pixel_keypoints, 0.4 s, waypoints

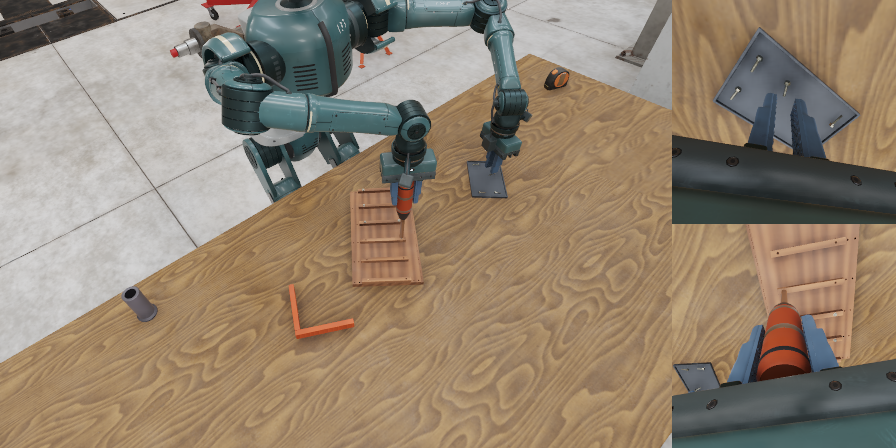R 156 -59 922, 7 64 76, -100 9 2, 36. L 445 -165 1158, 6 64 77, 34 71 -62, 17. Base. Camera 851, -7 -64 -76

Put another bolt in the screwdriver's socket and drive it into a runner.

R572399500573459500564460500 L664361500 B500500500
